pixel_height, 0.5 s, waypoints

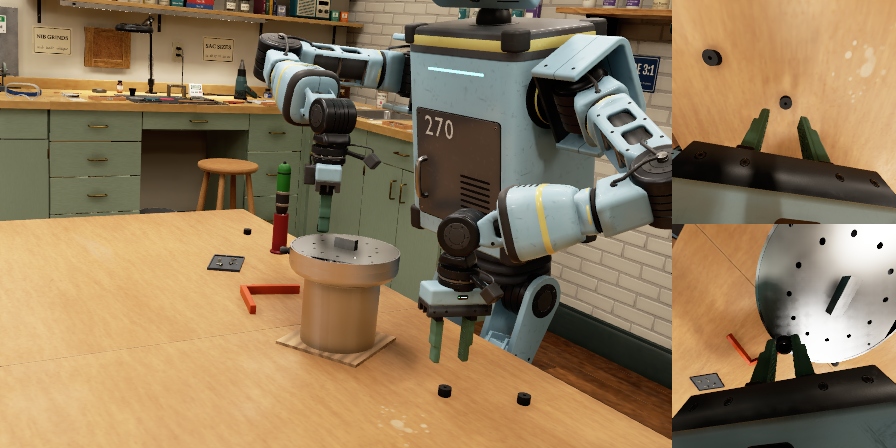R 6 361 1477, 0 100 0, 3 0 -100, 21. L 229 499 1207, 1 100 0, -96 1 -28, 40. Base. Camera 572, 2 24 97, 100 -8 0

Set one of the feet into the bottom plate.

R322226203500500500479
